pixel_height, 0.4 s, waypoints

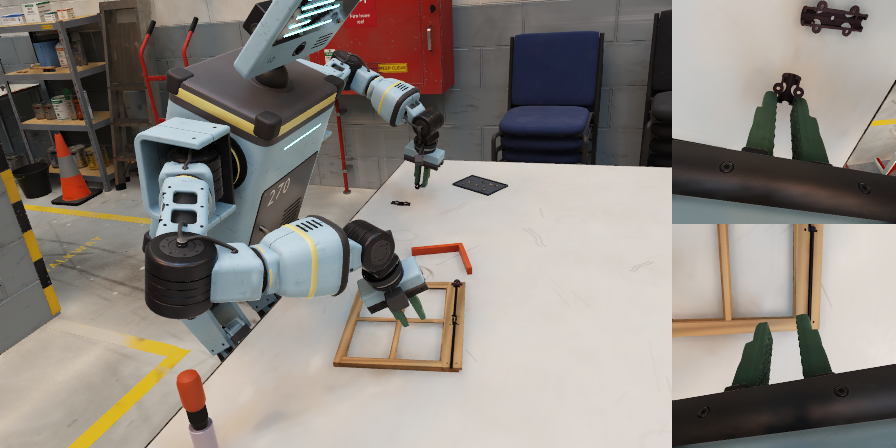R 68 640 946, 33 90 29, 94 -35 1, 24. L 186 697 1755, -11 96 26, -82 -24 52, 15. Base. Camera 755, -5 42 91, 99 11 0

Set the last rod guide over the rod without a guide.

R429302120536481472500 L424188071526462514495 B500500500
